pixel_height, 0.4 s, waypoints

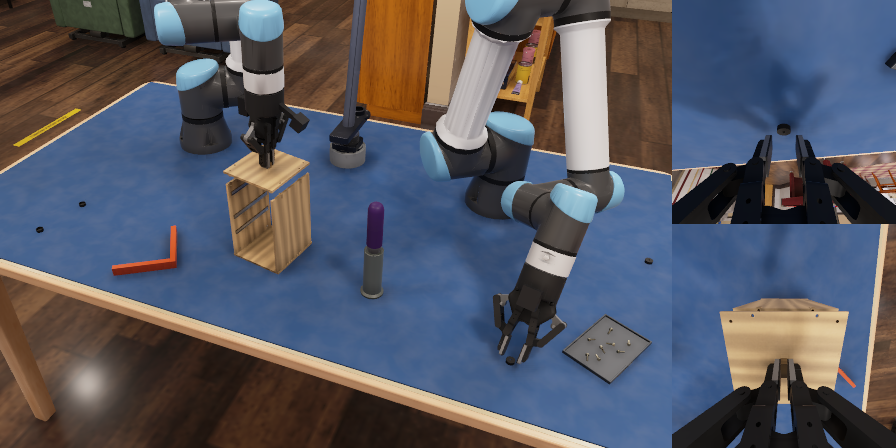R -139 602 1053, -3 100 2, -53 0 -85, 7. L 323 808 730, -30 86 -40, 80 0 -60, 27. Camera 845, 0 59 81, 100 0 0

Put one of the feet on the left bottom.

R266157236499500500493 L514345037
